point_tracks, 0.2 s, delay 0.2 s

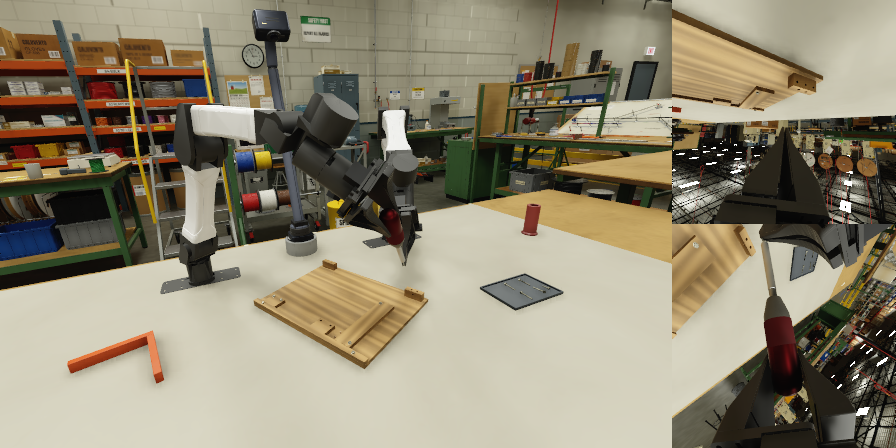R 96 0 540, 82 58 3, 55 -79 27, 35. L 152 82 688, -12 83 -55, 95 -7 -31, 1. Camera 1161, -5 -94 -33
0: (333.7, 183.8, 0.537)
1: (381.5, 235.7, 0.533)
2: (397.0, 211.1, 0.548)
10: (403.0, 215.9, 0.754)
11: (407.8, 259.3, 0.685)
12: (398.1, 259.6, 0.692)

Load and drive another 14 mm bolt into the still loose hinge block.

0: (334.3, 184.5, 0.537)
1: (383.4, 234.4, 0.534)
2: (396.2, 214.2, 0.546)
10: (403.1, 214.9, 0.748)
11: (407.9, 260.0, 0.684)
12: (398.5, 260.2, 0.691)
